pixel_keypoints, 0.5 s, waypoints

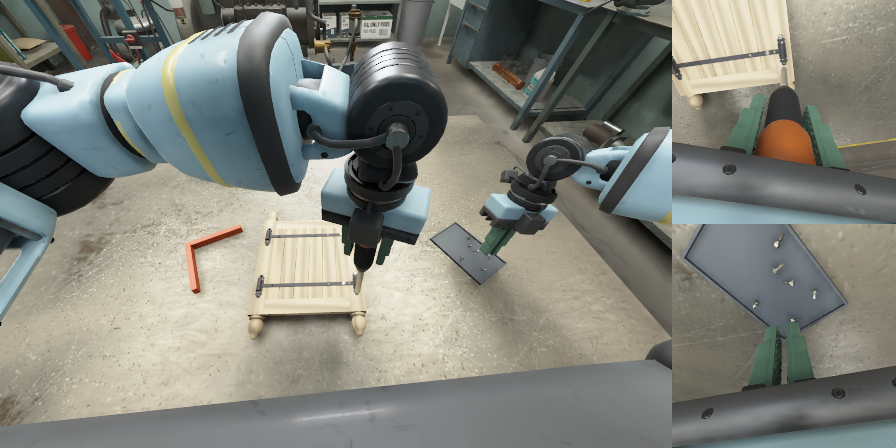R 333 52 519, -14 78 61, 99 5 16, 7. L 42 38 349, 0 62 78, 94 26 -20, 37. Base. Head -5 52. Camera 1261, 0 -62 -79

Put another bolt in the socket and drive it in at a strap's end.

R688469530653536530668538518 L539447496535540508521535486 B500500500
